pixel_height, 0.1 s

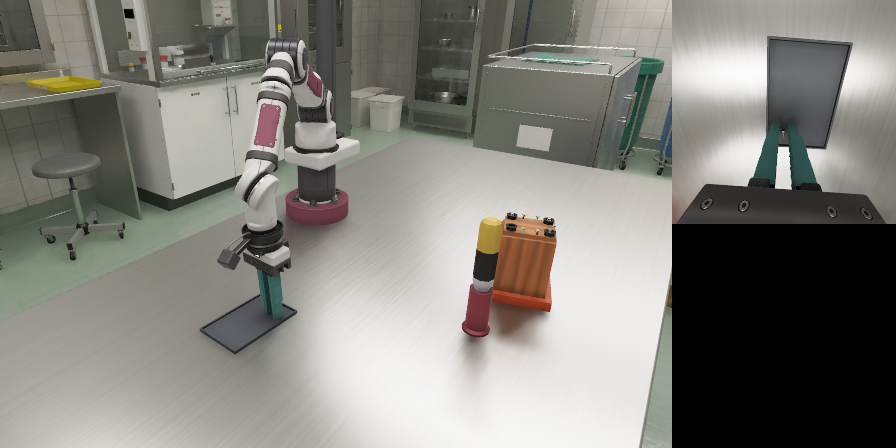R -115 514 720, 4 100 5, -76 0 65, 12. Camera 530, 0 43 90, 100 0 0

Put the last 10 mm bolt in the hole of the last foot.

R272309016500500500488
